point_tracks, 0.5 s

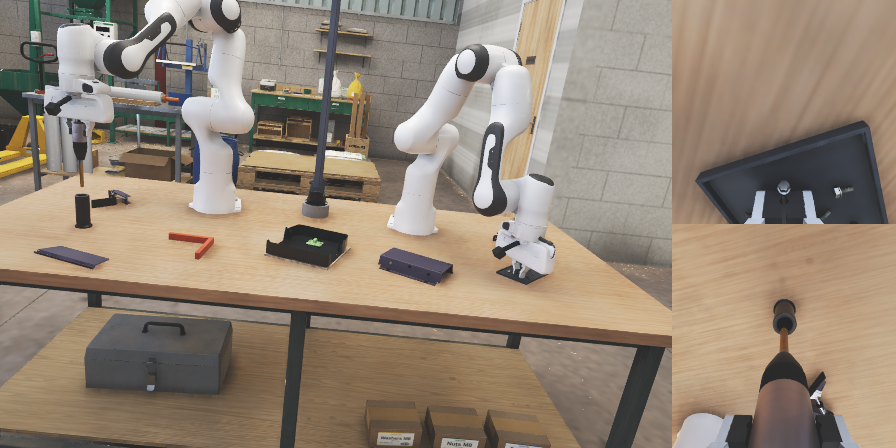R -726 -263 1403, -10 95 30, -97 -17 20, 37. L 537 141 1450, -11 95 30, -38 -31 87, 2. Camera 527, 10 -95 -30
0: (76.4, 86.4, 1.367)
1: (87.3, 131.4, 1.397)
2: (69.9, 128.8, 1.409)
10: (527.5, 232.6, 1.415)
11: (515.7, 269.7, 1.460)
12: (521.1, 272.8, 1.440)

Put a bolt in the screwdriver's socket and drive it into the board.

0: (76.5, 86.0, 1.367)
1: (85.8, 130.8, 1.398)
2: (71.3, 128.6, 1.407)
10: (528.8, 227.2, 1.409)
11: (516.6, 264.5, 1.455)
12: (522.6, 267.8, 1.434)
